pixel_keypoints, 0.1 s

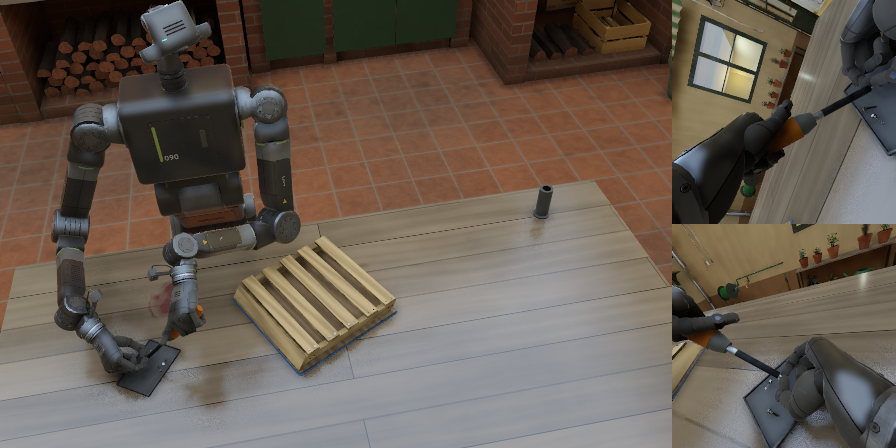R -469 339 1699, 83 30 47, 16 67 -73, 0, tips 18 40 106, 19 54 108, 7 45 62, -11 43 56, -22 42 51. L -334 277 1638, 47 84 25, 28 -42 86, 0, tips 66 -96 78, 22 -30 71, 6 -28 61, -11 -27 54, -28 -39 69. Base. Camera 1415, -4 -73 -68

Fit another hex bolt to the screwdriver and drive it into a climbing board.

R266685500313695500313705500t500497500i500503500m500500501r500500500l501500501 L340601495369658495365665495t498500502i500501496m500498498r500499496l500500498
